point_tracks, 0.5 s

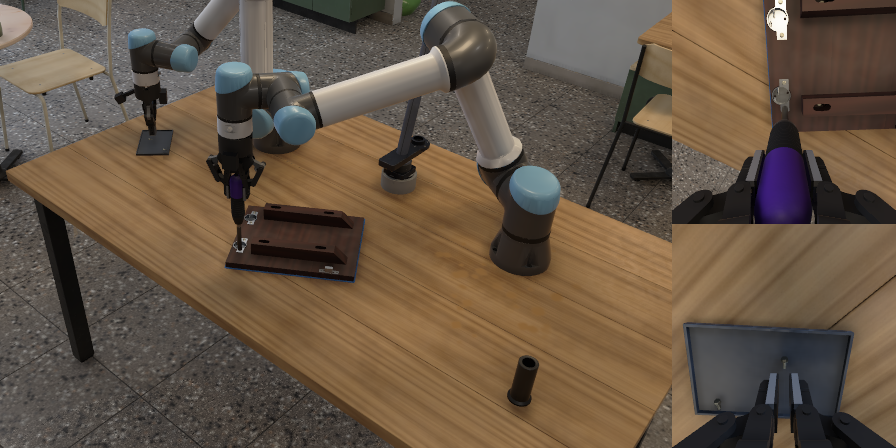R -557 -294 2175, -4 81 59, -14 -59 80, 9. L -227 -80 1647, -5 81 58, 98 14 -11, 31. Camera 1866, 4 -81 -59
0: (146.7, 89.4, 2.104)
1: (150.9, 128.1, 2.164)
2: (151.4, 123.5, 2.186)
10: (234.5, 142.3, 1.577)
11: (246.9, 189.7, 1.644)
12: (225.3, 186.6, 1.650)

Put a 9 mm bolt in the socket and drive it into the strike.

0: (147.5, 94.9, 2.116)
1: (151.7, 133.2, 2.174)
2: (152.0, 128.6, 2.198)
10: (234.8, 145.2, 1.581)
11: (244.9, 192.0, 1.649)
12: (227.5, 189.5, 1.653)
